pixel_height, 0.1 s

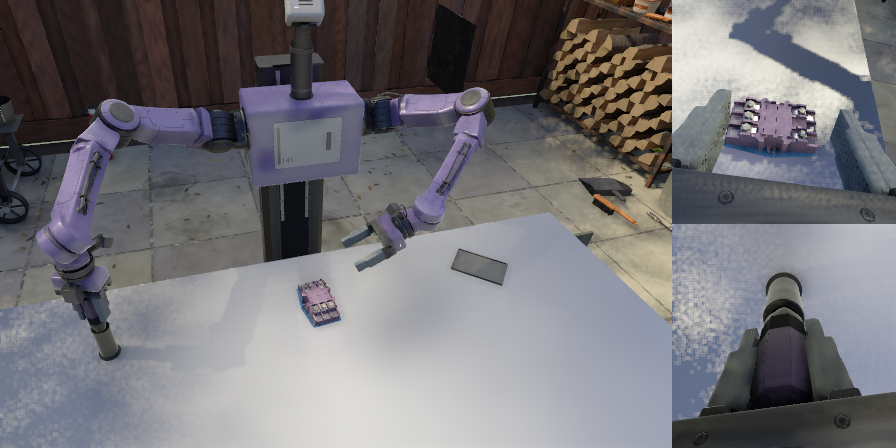R -486 819 695, 0 100 0, 100 0 -9, 34. L 78 800 891, -86 41 -31, -34 0 94, 80. Base. Camera 958, 3 62 78, 100 -4 0

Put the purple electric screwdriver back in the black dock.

R093312138500500500532 L355250164500500500500 B500500500
